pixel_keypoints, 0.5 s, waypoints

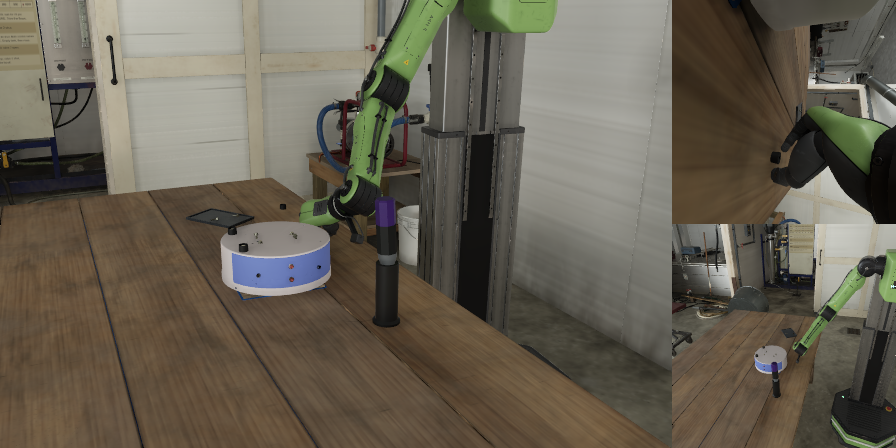R -37 18 1539, 8 35 93, -99 -7 11, 17, tips 15 25 124, 15 69 126, 6 43 74, -10 40 66. Base. Camera 508, -1 -95 -31

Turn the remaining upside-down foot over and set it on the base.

R475488500489515501477513501t500501500i500499500m500500500
